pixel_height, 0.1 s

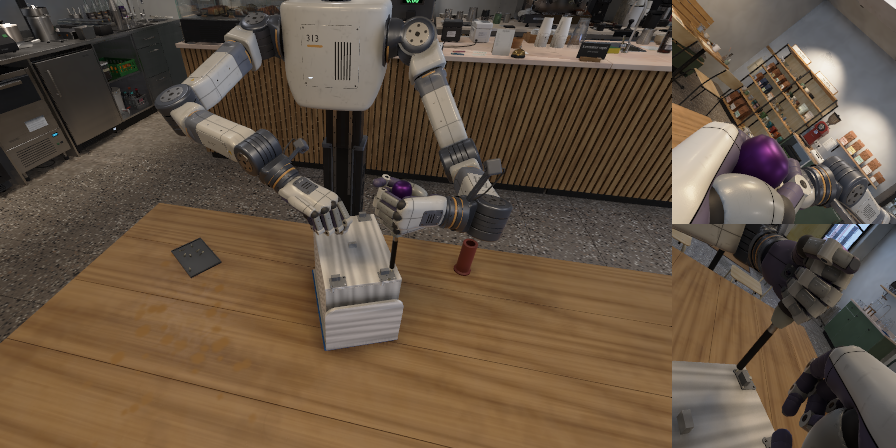R -7 442 522, 28 94 -19, 79 -34 -51, 3, tips 17 34 106, 18 61 107, 6 43 74, -9 40 66, -21 39 59. L 67 332 534, -78 -10 62, 61 10 79, 0, tips 36 -64 103, 20 -34 73, 5 -34 71, -9 -31 64, -21 -30 62. Base. Camera 712, 0 62 79, 100 0 0

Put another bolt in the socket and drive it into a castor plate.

R332234270500500500499t500500500i500500500m500500500r500499499l500500499 L371186379500500500500t498491494i501492482m501489484r498489491l500491487 B500500500
